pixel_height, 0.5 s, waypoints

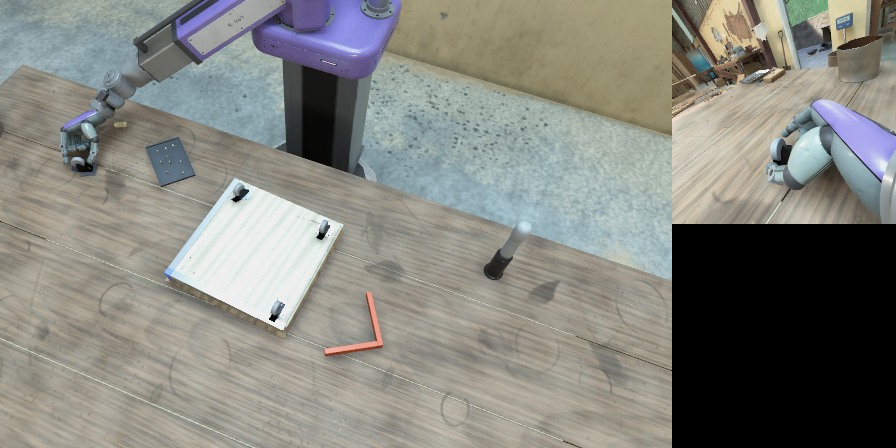R -624 1068 852, 7 53 -84, -100 1 -7, 25, tips 15 17 122, 15 78 123, 6 36 86, -8 31 76, -18 31 68. Base. Camera 1107, 5 85 53, 100 -5 0

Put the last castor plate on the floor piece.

R075151054500500500501t500500500i500500500m500501501r500500500l500501502
